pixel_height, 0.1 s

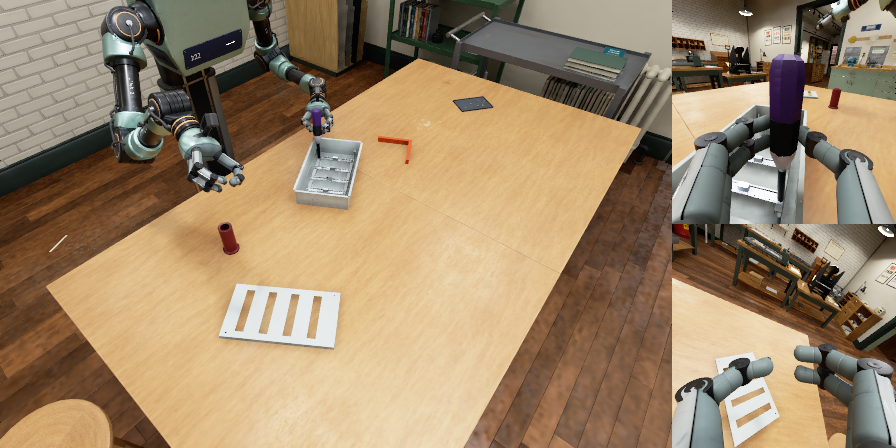R -222 513 598, 61 36 -71, -52 -49 -70, 20, tips 0 -19 129, 12 18 131, -12 18 131. L -72 743 1175, 1 10 -100, -100 2 -1, 24, tips 0 21 146, 12 -21 146, -12 -20 146. Base. Camera 877, -1 72 69, 100 1 0

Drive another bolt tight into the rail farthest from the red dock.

R228186364500500500500t500501500i500500500m500500500 L316128130501500500485t500476490i500518494m500518494
